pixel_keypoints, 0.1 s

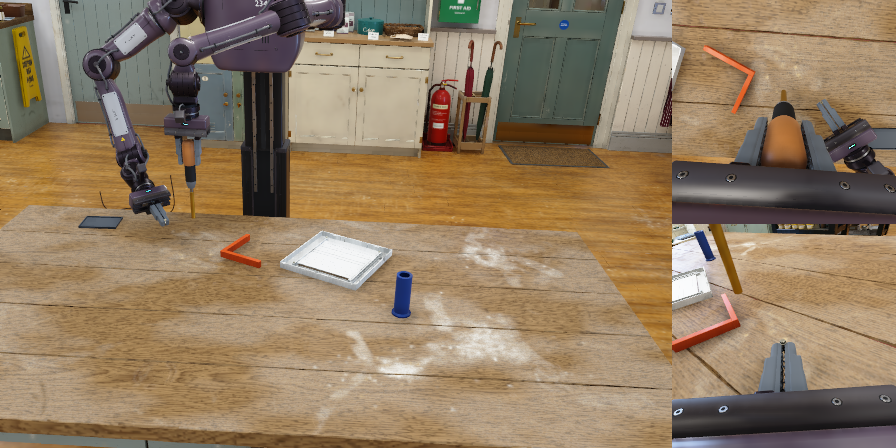R -498 -9 1835, 56 67 -49, -79 27 -54, 2. L -395 -173 1710, -4 90 43, -100 -6 3, 35. Base. Camera 862, 4 -91 -42

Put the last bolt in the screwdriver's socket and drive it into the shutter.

R324466503346495497342497499 L351339500346402500362404500 B500500500
